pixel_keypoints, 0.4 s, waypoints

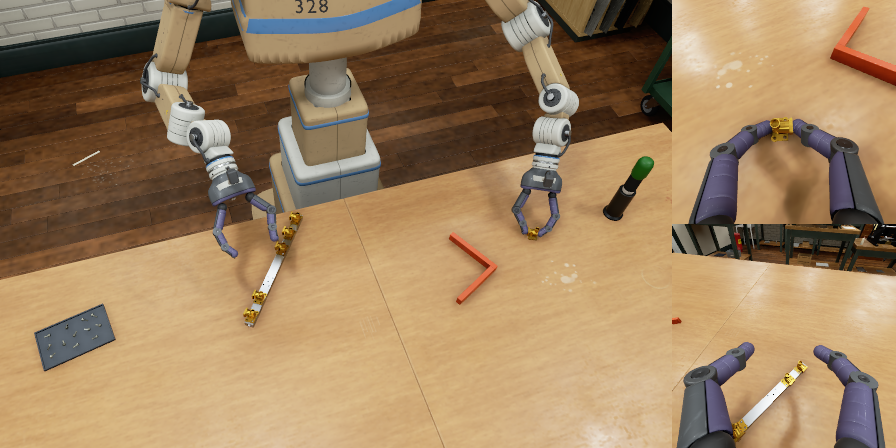R -165 37 1138, 40 92 -8, -89 36 -27, 69, tips 0 -43 146, 0 43 146. L 472 13 1372, -14 98 16, -98 -16 10, 19, tips 0 16 146, 0 -20 146. Base. Camera 1131, 1 -59 -81

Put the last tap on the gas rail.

R394445500438513501395540499t500500500i500500500 L703432498688505498699507499t500489496i500517494 B500500500
